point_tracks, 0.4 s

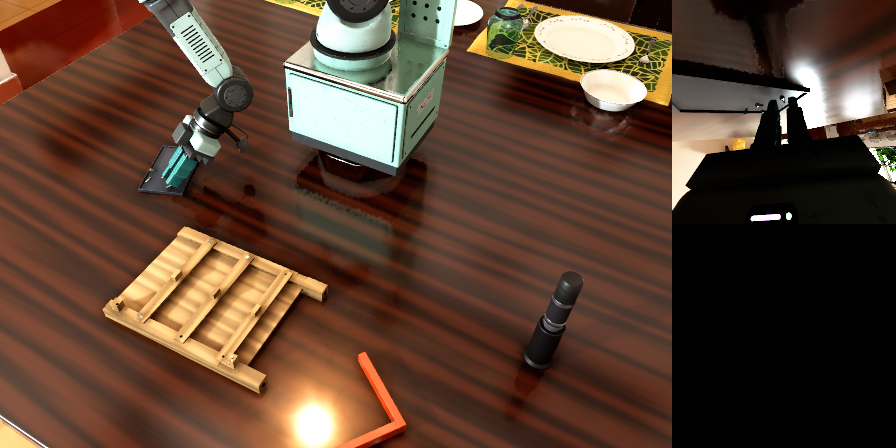R -334 -96 1202, -60 74 30, 47 63 -62, 14. Camera 813, 0 -70 -71
0: (203.0, 129.7, 1.166)
1: (169.7, 171.3, 1.213)
2: (174.6, 180.9, 1.192)

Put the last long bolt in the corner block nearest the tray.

0: (203.2, 130.9, 1.168)
1: (171.0, 174.3, 1.211)
2: (173.9, 180.0, 1.198)
